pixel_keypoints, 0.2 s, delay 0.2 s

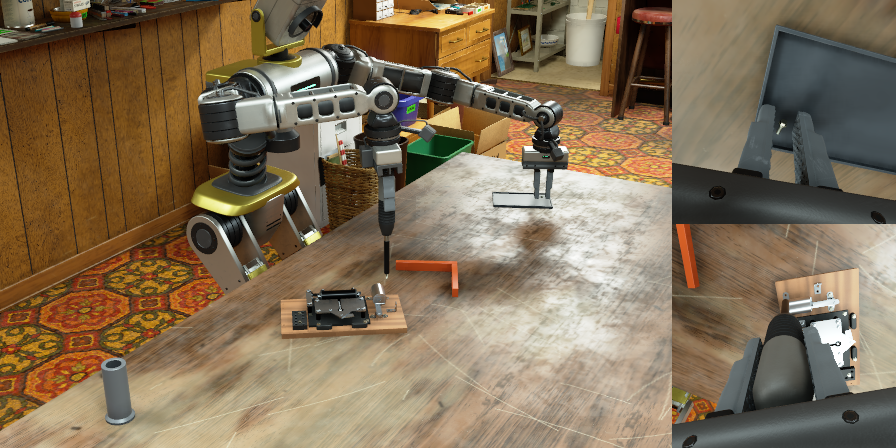R 99 -44 1754, 8 92 39, 13 38 -92, 32. L 531 -79 2348, 2 92 38, -99 -2 10, 17. Base. Camera 853, -2 -92 -38

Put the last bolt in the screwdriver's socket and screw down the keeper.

R546375500548460492550465508 L707379500693444502714444502 B500500500
